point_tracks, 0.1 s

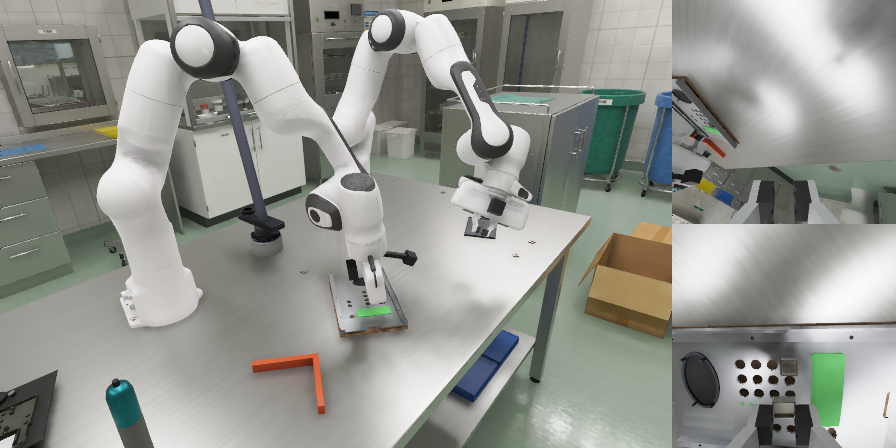R 88 150 951, 16 84 52, 9 51 -85, 15. L 388 16 1068, -36 93 -4, 93 36 5, 14. Camera 585, -5 -91 -41
0: (366.0, 245.2, 0.888)
1: (370.7, 281.4, 0.966)
2: (373.2, 291.0, 0.936)
10: (495.7, 187.2, 1.073)
11: (486.1, 231.3, 1.069)
12: (474.6, 226.8, 1.068)

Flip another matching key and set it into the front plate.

0: (370.1, 245.4, 0.904)
1: (371.1, 287.0, 0.965)
2: (372.8, 291.8, 0.947)
10: (507.6, 186.2, 1.075)
11: (501.3, 230.7, 1.089)
12: (489.1, 227.8, 1.090)
